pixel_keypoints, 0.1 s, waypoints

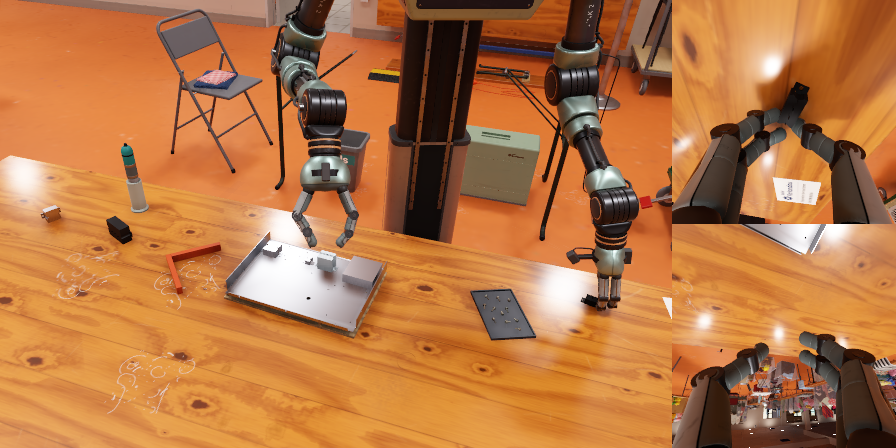R -17 26 972, 2 100 1, 100 -2 5, 33, tips 0 -26 145, 12 25 147, -12 25 147. L 593 170 1189, 15 88 45, 25 -47 85, 7, tips 0 16 146, 12 -11 147, -12 -4 145. Base. Camera 827, 2 -82 -57

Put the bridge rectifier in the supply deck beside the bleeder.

R488422500477522500503521500t500500500i500500500m500500500 L770545501765611498766619503t500491497i500508498m500501500 B500500500
